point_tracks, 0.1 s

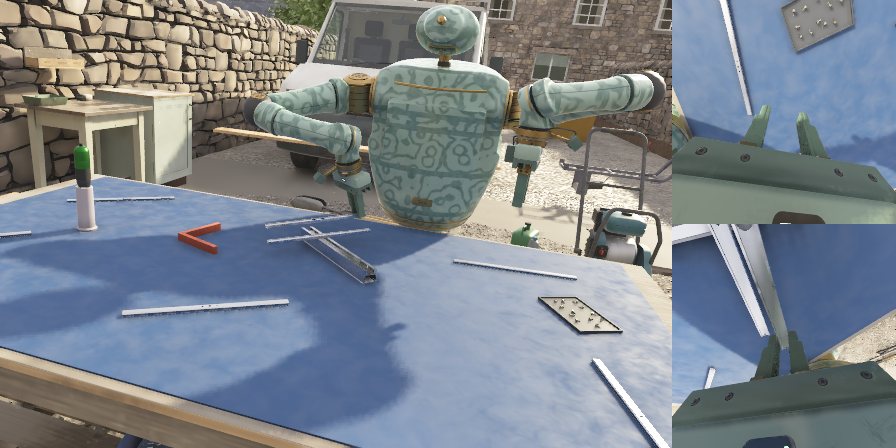R 61 -34 1341, 20 85 48, -56 -30 77, 14. L 397 -54 1072, -9 95 31, -44 24 -87, 38. Base. Camera 457, 9 -95 -31
0: (349.1, 170.6, 1.284)
1: (361.0, 212.4, 1.328)
2: (353.6, 208.9, 1.354)
10: (529.7, 143.1, 1.035)
11: (516.5, 201.0, 1.047)
12: (519.6, 195.7, 1.097)
base: (0.000, 0.000, 0.000)

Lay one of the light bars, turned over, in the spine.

0: (348.3, 177.2, 1.289)
1: (358.8, 217.9, 1.339)
2: (354.5, 215.7, 1.354)
10: (529.5, 142.8, 1.035)
11: (516.2, 200.6, 1.047)
12: (519.4, 195.3, 1.097)
